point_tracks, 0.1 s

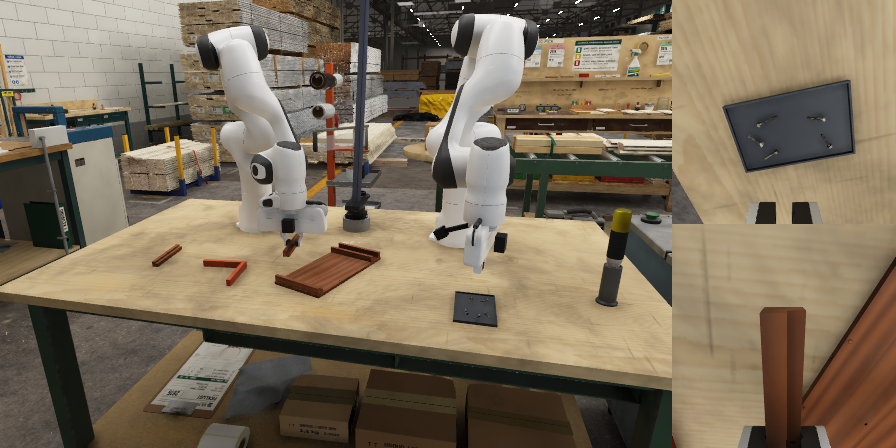R -125 52 1319, 1 95 31, 99 5 -16, 18. L 328 96 1038, 2 95 31, 47 -28 84, 10. Camera 538, -2 -95 -31
0: (290.3, 201.1, 1.282)
1: (285.6, 240.5, 1.322)
2: (298.2, 241.2, 1.316)
10: (482.8, 214.7, 1.001)
11: (479.6, 262.4, 1.051)
12: (476.9, 267.1, 1.026)

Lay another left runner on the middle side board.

0: (302.4, 200.8, 1.293)
1: (300.6, 240.4, 1.330)
2: (307.4, 240.0, 1.333)
10: (482.8, 214.7, 1.001)
11: (479.7, 262.4, 1.051)
12: (477.0, 267.1, 1.026)
